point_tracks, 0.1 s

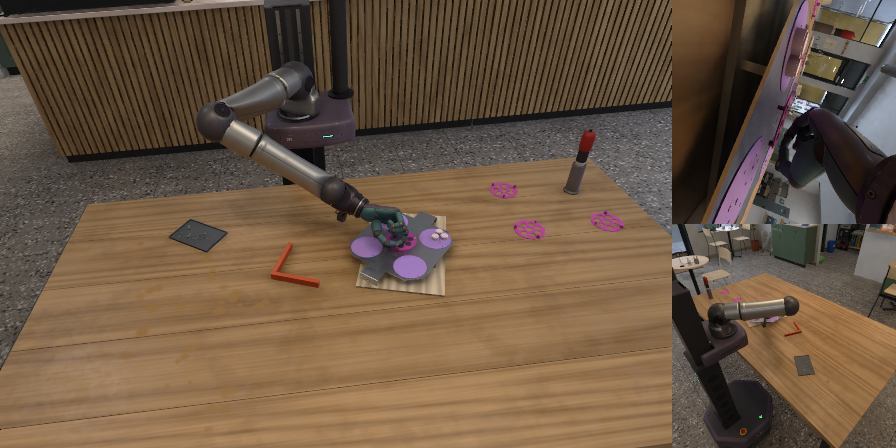R 167 61 1240, 36 85 -38, 92 -27 27, 0, tips 17 39 106, 19 51 108, 6 43 72, -9 40 64, -21 39 58. Base. Camera 877, -4 -78 -62
0: (380.0, 208.0, 1.286)
1: (394.5, 246.9, 1.238)
2: (401.2, 244.7, 1.243)
3: (0.017, 0.039, 0.106)
4: (0.019, 0.051, 0.108)
5: (0.006, 0.043, 0.072)
6: (-0.009, 0.040, 0.064)
7: (-0.021, 0.039, 0.058)
base: (0.000, 0.000, 0.000)

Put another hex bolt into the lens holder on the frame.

0: (379.8, 209.1, 1.288)
1: (394.3, 248.0, 1.240)
2: (401.0, 245.8, 1.245)
3: (0.017, 0.040, 0.105)
4: (0.019, 0.050, 0.107)
5: (0.006, 0.044, 0.071)
